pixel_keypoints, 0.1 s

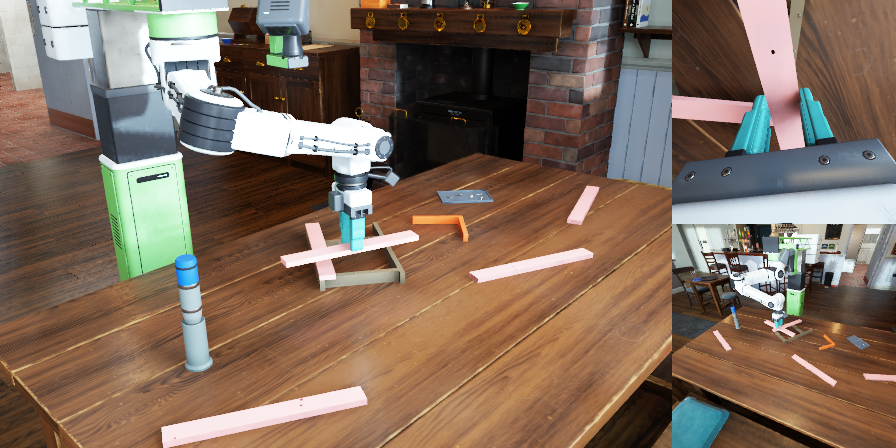R 34 36 1354, 2 93 36, 42 32 -85, 34. Base. Camera 625, -3 -93 -36

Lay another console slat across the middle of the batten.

R514439521512516509519520532 B500500500
